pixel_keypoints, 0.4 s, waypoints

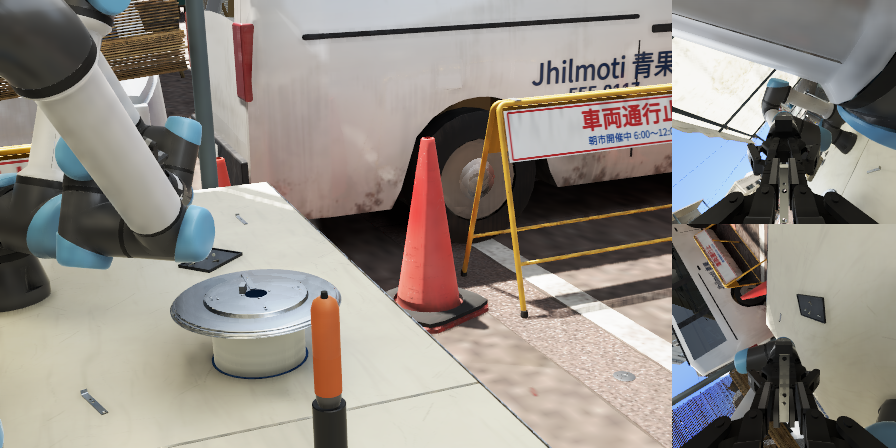R -325 -73 1374, 5 9 99, -45 89 -6, 24. L -349 -82 1419, -5 -8 -100, -45 89 -5, 8. Camera 557, -4 -95 -30

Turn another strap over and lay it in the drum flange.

R286418500313424500305445500 L320442500299438500304420500
